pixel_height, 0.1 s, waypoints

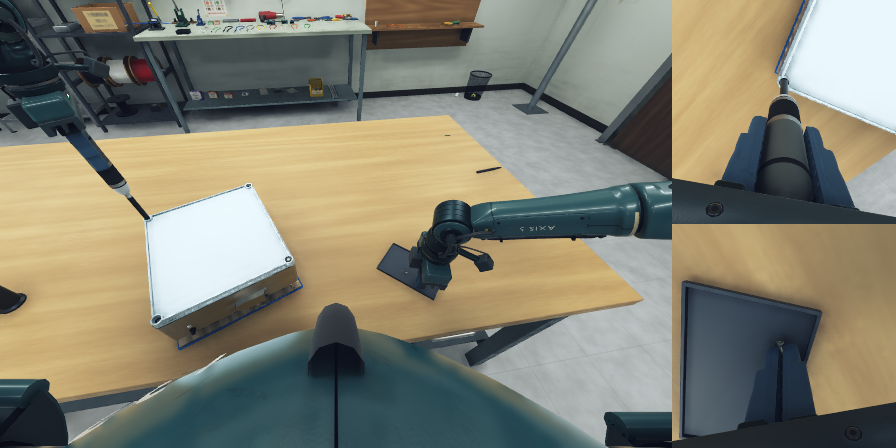R 199 514 281, 0 100 0, -16 0 -99, 2. L -450 257 398, 0 100 0, 65 0 -76, 29. Base. Head 0 48. Camera 529, 0 74 67, 100 0 0

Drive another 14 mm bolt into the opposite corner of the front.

R420282013500500500498 L097159271500500500486 B500500500
